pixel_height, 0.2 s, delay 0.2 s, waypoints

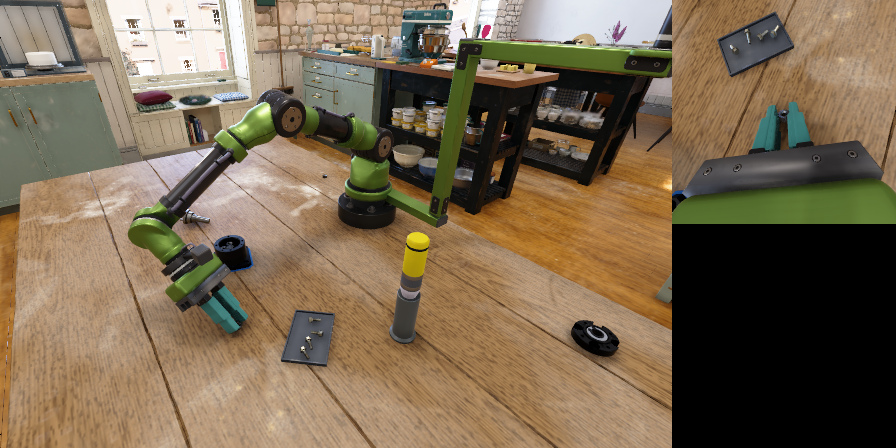R -180 475 430, 61 75 -26, -38 -1 -92, 16. Camera 494, 1 52 85, 100 -1 0

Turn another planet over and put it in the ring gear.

R233320020500500501514
